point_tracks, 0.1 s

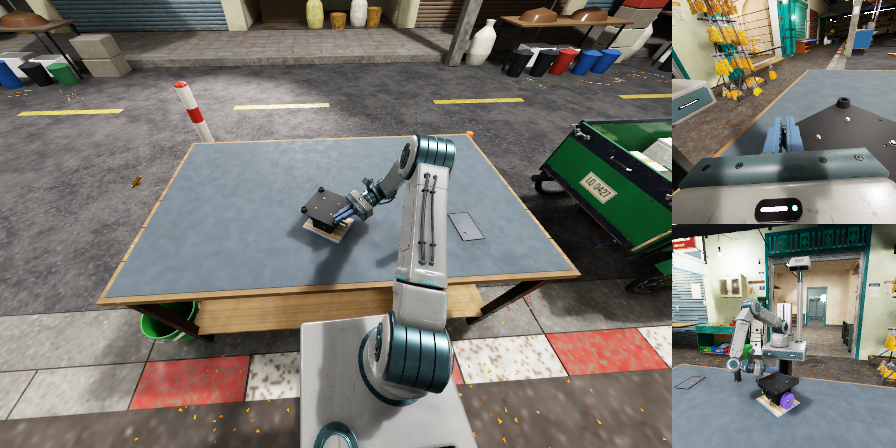R 4 -20 810, -84 51 -17, -51 -66 55, 6. Base. Camera 757, 0 -62 -78
0: (363.4, 200.9, 0.829)
1: (338.1, 219.7, 0.803)
2: (334.4, 215.1, 0.817)
base: (0.000, 0.000, 0.000)

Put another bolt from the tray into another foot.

0: (363.4, 200.9, 0.830)
1: (339.1, 221.0, 0.799)
2: (333.4, 213.9, 0.821)
